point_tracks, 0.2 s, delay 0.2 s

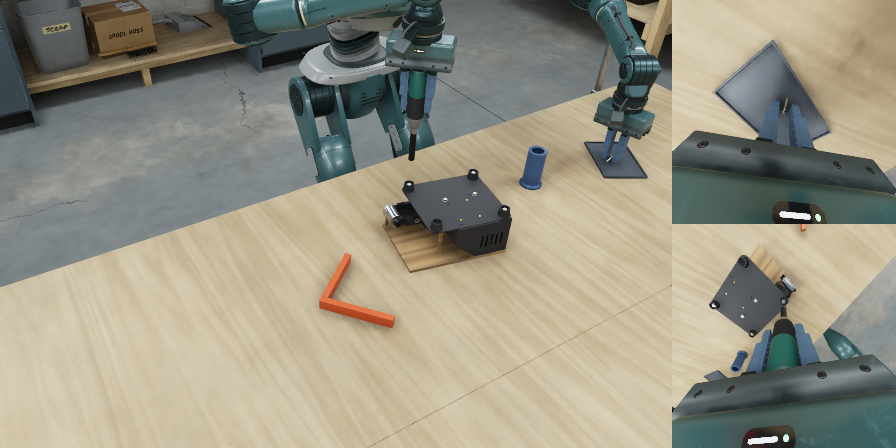R 141 -213 1104, 0 78 63, -97 -16 20, 30. L 633 -159 1440, 0 78 63, -66 -47 59, 15. Base. Camera 794, 0 -78 -63
0: (421.1, 36.4, 1.029)
1: (429.5, 103.9, 1.099)
2: (401.2, 100.5, 1.109)
10: (626.0, 107.1, 1.365)
11: (603.9, 150.8, 1.451)
12: (618.0, 157.0, 1.430)
base: (0.000, 0.000, 0.000)

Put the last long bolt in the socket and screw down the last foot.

0: (421.0, 35.6, 1.028)
1: (420.9, 102.2, 1.102)
2: (409.7, 100.8, 1.106)
10: (627.6, 99.1, 1.347)
11: (605.2, 143.8, 1.433)
12: (619.5, 150.0, 1.412)
